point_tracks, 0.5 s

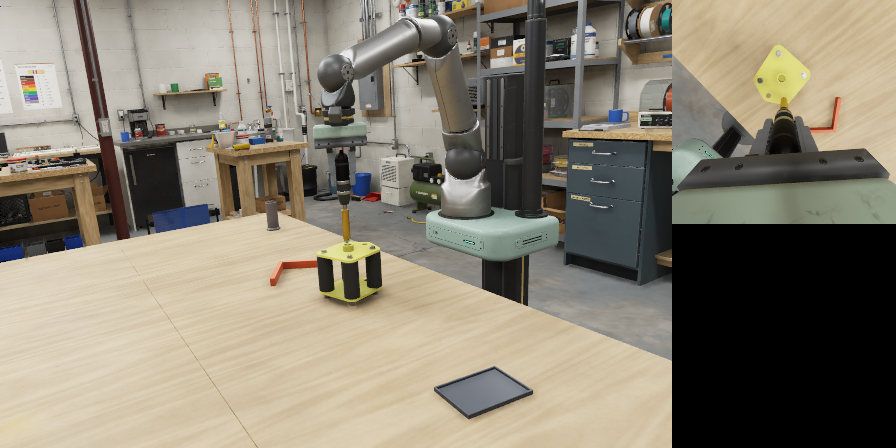R 15 -96 1099, 7 97 24, -100 7 1, 30. Base. Camera 426, -7 -97 -24
0: (338.3, 123.2, 1.069)
1: (353.5, 178.3, 1.098)
2: (330.7, 179.9, 1.099)
base: (0.000, 0.000, 0.000)

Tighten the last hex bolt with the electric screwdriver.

0: (338.1, 129.0, 1.072)
1: (346.8, 184.2, 1.101)
2: (337.3, 184.9, 1.101)
